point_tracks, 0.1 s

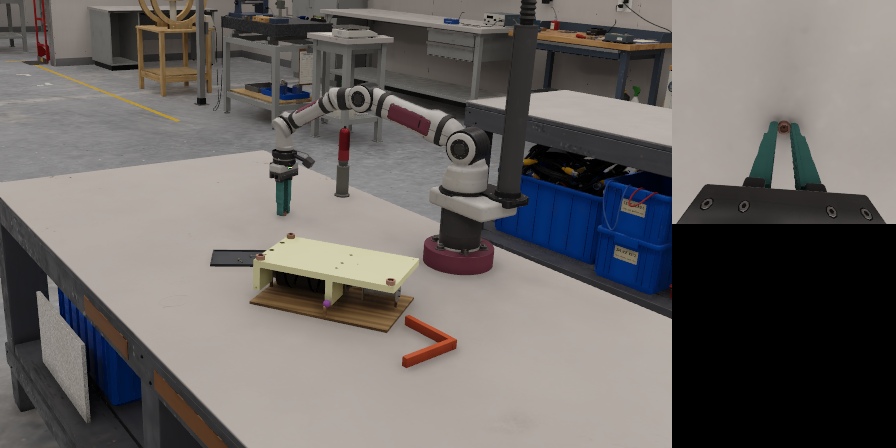R -149 -39 2228, -4 95 32, -58 24 -78, 18. Camera 699, 4 -95 -32
0: (283.1, 168.0, 2.190)
1: (286.5, 207.6, 2.243)
2: (278.0, 210.6, 2.213)

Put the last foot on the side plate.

0: (283.6, 165.1, 2.184)
1: (285.0, 205.6, 2.230)
2: (280.6, 207.2, 2.215)
